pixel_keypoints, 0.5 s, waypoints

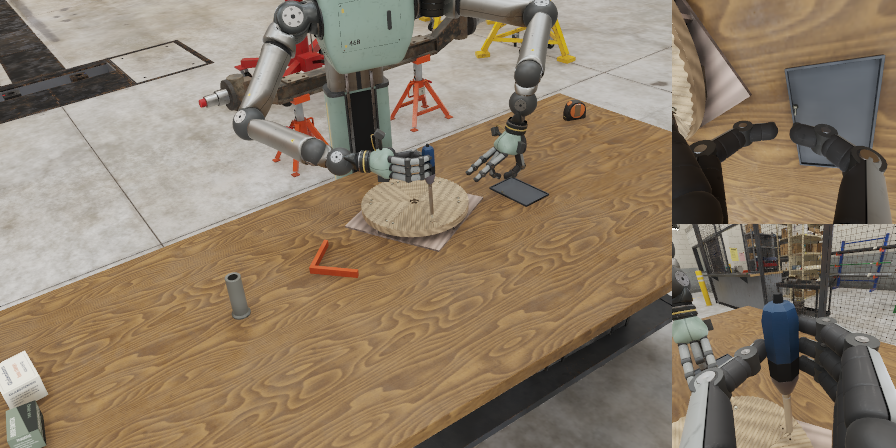R 235 -161 1726, 96 3 -27, -25 53 -81, 24, tips 0 -23 145, 23 19 147, 0 19 146, -23 19 146. L 491 -135 1958, -14 88 46, 94 -4 35, 10, tips 0 14 129, 23 -102 129, 0 -13 130, -23 -102 129. Base. Camera 1801, -11 -84 -53

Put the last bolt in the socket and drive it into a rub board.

R543412504589409501588417508t500531485i500483494m500482494r500480492 L674386507669441509658442507t500501500i500500500m500500500r500500500 B500500500
